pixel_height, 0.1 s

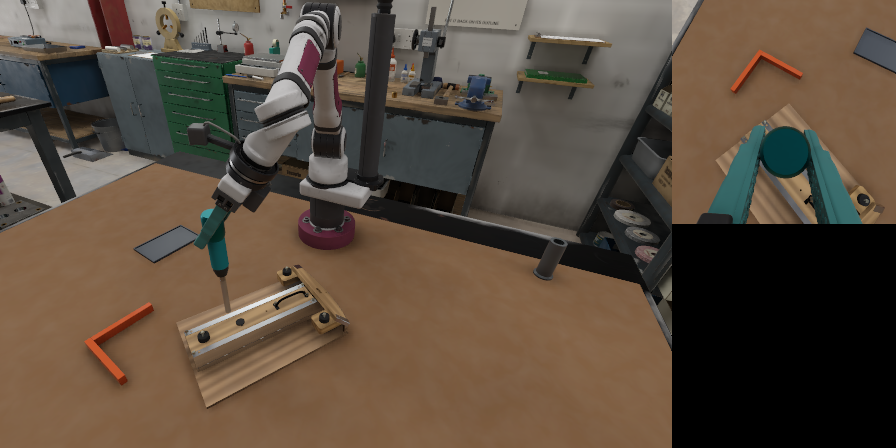R -196 331 461, -55 83 8, 17 2 98, 34. Camera 599, 2 55 83, 100 -4 0

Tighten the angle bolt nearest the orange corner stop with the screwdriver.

R197229268493504497491
